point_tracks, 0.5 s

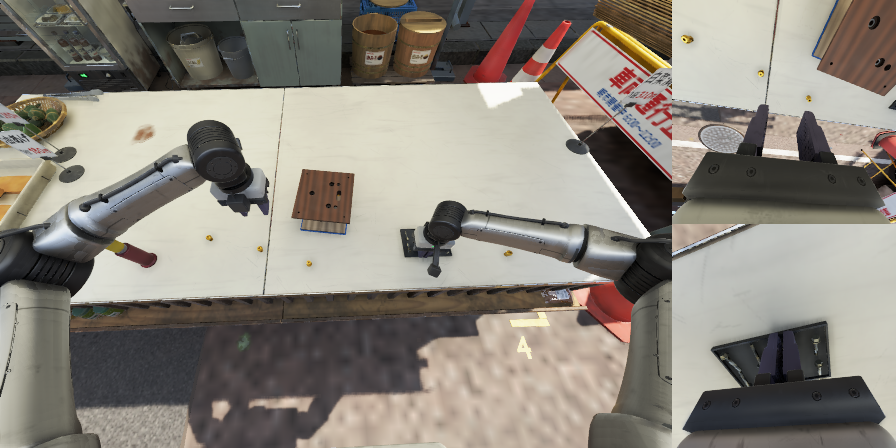R 266 81 685, -1 52 86, -100 -5 2, 4. L -187 -41 517, 3 43 90, 100 -6 0, 37. Base. Head -2 63. Camera 671, 0 -45 -89
0: (437.9, 230.5, 0.582)
1: (426.1, 249.9, 0.684)
2: (418.2, 249.4, 0.685)
10: (230.5, 172.2, 0.409)
11: (266.3, 204.6, 0.517)
12: (241.4, 206.2, 0.517)
base: (0.000, 0.000, 0.000)
head: (-0.042, 1.099)

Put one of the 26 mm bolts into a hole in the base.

0: (438.3, 219.2, 0.556)
1: (421.9, 243.2, 0.655)
2: (415.0, 238.1, 0.662)
10: (268.7, 184.1, 0.418)
11: (305.9, 201.1, 0.523)
12: (292.6, 205.4, 0.533)
